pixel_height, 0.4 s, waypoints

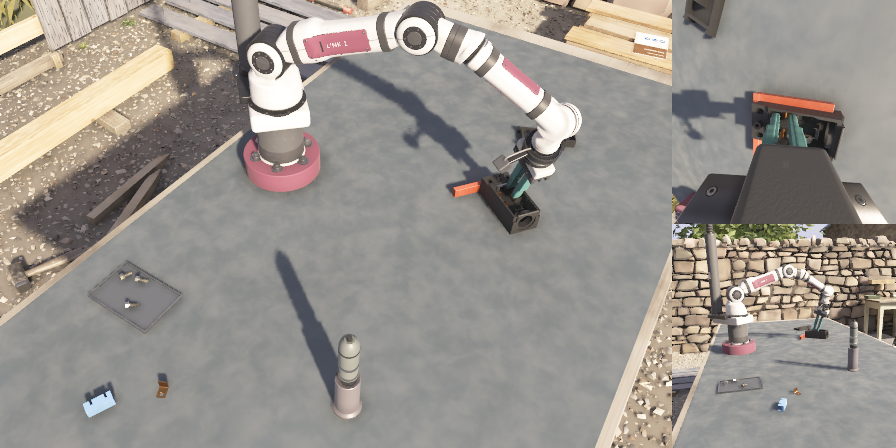R 371 831 879, -3 94 33, 30 32 -90, 12. Camera 880, 0 73 68, 100 0 0

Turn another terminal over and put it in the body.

R515185057500499501501
